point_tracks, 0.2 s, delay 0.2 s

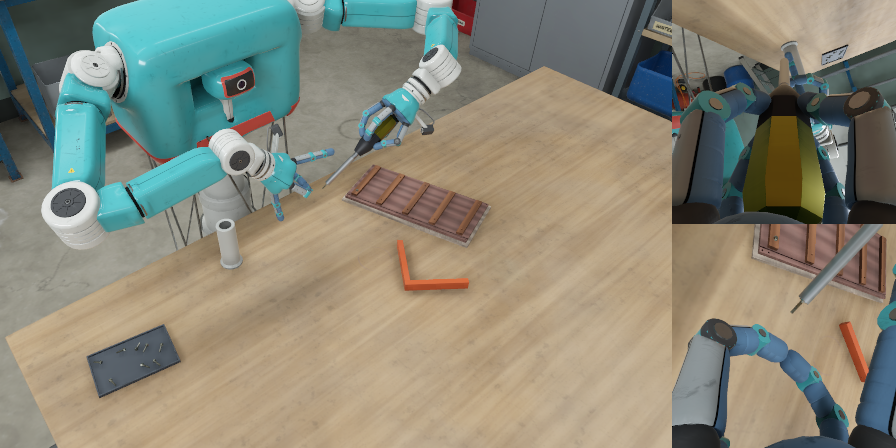R -61 -81 1224, 62 25 74, 50 60 -62, 0, tips 0 -6 110, 90 0 114, 0 6 110, -90 0 114. L 74 -184 1241, -70 71 9, 67 69 -27, 26, tips 0 21 120, 21 0 121, 0 -18 120, -19 0 121. Base. Camera 903, 0 -73 -68
0: (266.4, 167.2, 1.135)
1: (304.1, 182.7, 1.231)
2: (308.5, 187.9, 1.218)
3: (0.000, -0.006, 0.110)
4: (0.090, 0.000, 0.114)
5: (0.000, 0.006, 0.110)
6: (-0.090, 0.000, 0.114)
10: (408.2, 97.7, 1.231)
11: (376.3, 145.0, 1.235)
12: (361.7, 131.2, 1.247)
13: (0.000, 0.021, 0.120)
14: (0.021, 0.000, 0.121)
15: (0.000, -0.018, 0.120)
16: (-0.019, 0.000, 0.121)
base: (0.000, 0.000, 0.000)

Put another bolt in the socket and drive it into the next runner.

0: (251.2, 149.4, 1.076)
1: (290.5, 166.4, 1.175)
2: (294.7, 178.1, 1.157)
3: (0.000, -0.013, 0.111)
4: (0.095, 0.000, 0.109)
5: (0.000, 0.013, 0.111)
6: (-0.096, 0.000, 0.109)
10: (414.3, 93.3, 1.231)
11: (381.5, 139.8, 1.241)
12: (371.3, 130.6, 1.250)
13: (0.001, -0.004, 0.105)
14: (-0.018, 0.004, 0.090)
15: (0.007, 0.014, 0.096)
16: (0.014, 0.004, 0.095)
